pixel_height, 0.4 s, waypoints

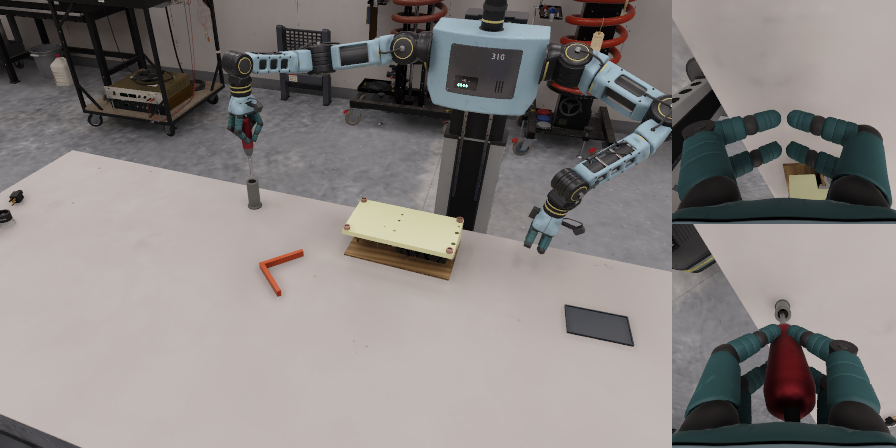R -272 679 1383, 2 100 -6, -71 -2 -70, 5, tips 20 -11 129, 19 11 129, -19 6 127, -19 -7 128. L 544 875 1089, -18 98 10, -46 0 -89, 4, tips 19 10 109, 19 -10 109, -19 -10 109, -19 10 109. Base. Camera 929, 0 59 81, 100 0 0

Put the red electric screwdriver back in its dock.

R248152197499500501495t499509496i500484492m500489495r500511495 L531247054500500500501t500499499i500500500m500500500r500500500 B500500500
